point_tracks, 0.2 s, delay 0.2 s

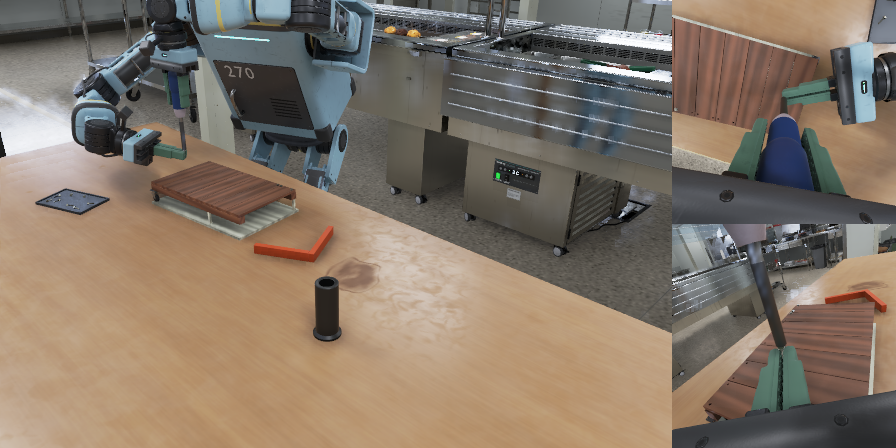R -375 -169 1479, 97 22 -9, -18 44 -88, 2. L -364 -285 1417, 0 90 44, -80 -27 54, 34. Base. Camera 619, 0 -90 -44
0: (132.7, 142.9, 1.489)
1: (181.5, 151.6, 1.489)
2: (177.8, 154.7, 1.469)
10: (171.3, 46.4, 1.364)
11: (169.9, 97.8, 1.432)
12: (185.3, 101.4, 1.403)
base: (0.000, 0.000, 0.000)

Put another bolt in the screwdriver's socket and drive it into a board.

0: (132.5, 142.0, 1.488)
1: (181.3, 150.3, 1.487)
2: (177.6, 153.5, 1.467)
10: (170.9, 45.7, 1.364)
11: (171.6, 97.5, 1.428)
12: (183.0, 100.2, 1.406)
